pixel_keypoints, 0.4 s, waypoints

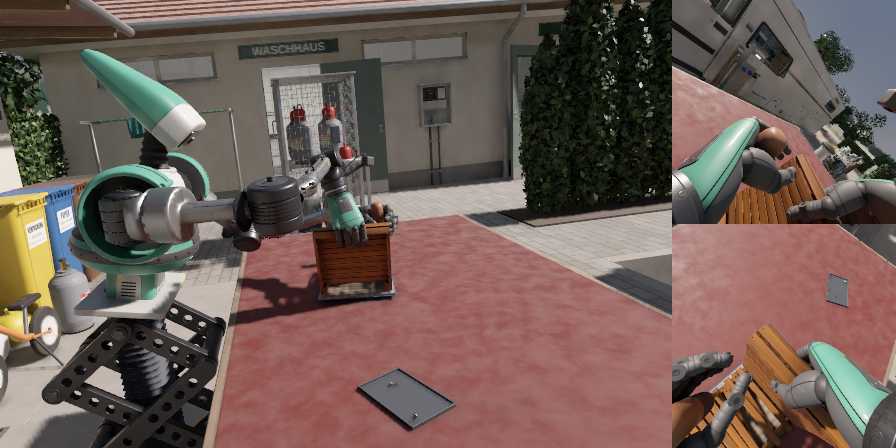R 57 45 1191, 17 74 65, 32 58 -75, 0, tips 24 43 122, 21 57 122, 4 47 125, -11 46 119, -28 51 108. L 117 -6 1215, 2 33 -95, -99 15 4, 19, tips 15 -28 125, 21 -62 125, 4 -62 125, -13 -63 121, -28 -65 109. Base. Camera 481, -9 -97 -22

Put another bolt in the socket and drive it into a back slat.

R514470502520520501522527501t498537476i500486495m502487493r500500500l500500500 L537476491536501492546498492t500497499i500500500m500500500r501500500l500499500 B500500500
